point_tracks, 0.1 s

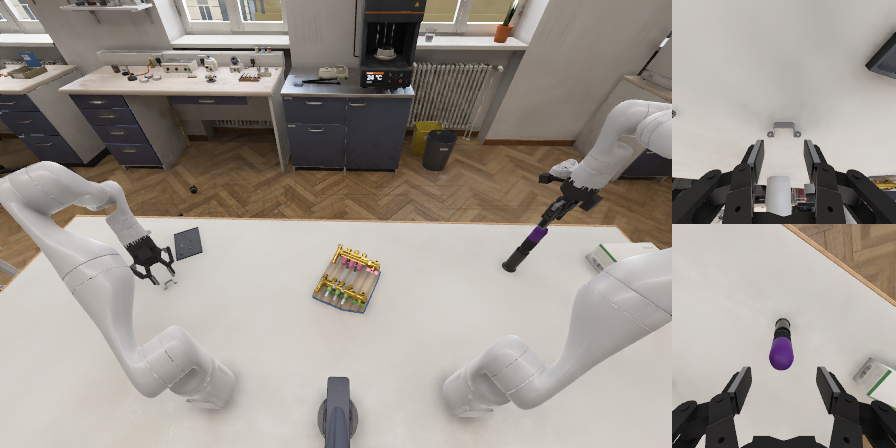R 656 -16 781, 0 68 73, 88 -35 33, 71. L -606 179 899, 39 86 32, 73 -50 46, 45. Camera 826, 0 -68 -73
0: (578.5, 186.9, 0.693)
1: (541.9, 223.0, 0.767)
2: (560.0, 212.7, 0.796)
10: (139.9, 245.4, 0.860)
11: (171.1, 268.8, 0.914)
12: (151.8, 279.8, 0.884)

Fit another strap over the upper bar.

10: (142.2, 247.6, 0.869)
11: (172.9, 270.6, 0.922)
12: (153.8, 281.6, 0.892)
